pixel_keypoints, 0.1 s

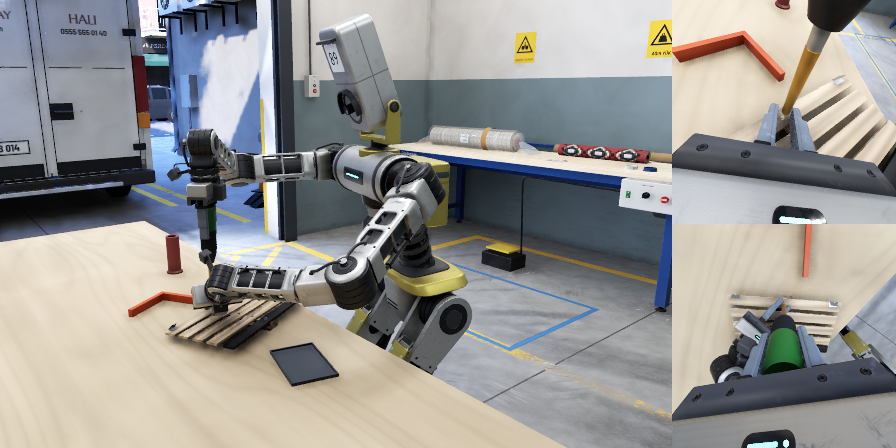R -300 18 1314, 1 97 23, 15 -23 96, 37. L -297 193 1351, -31 35 88, 93 -9 36, 18. Base. Camera 1306, -1 -97 -24

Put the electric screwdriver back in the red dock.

R369428498371504512374502485 L384596484386614485370617485 B500500500
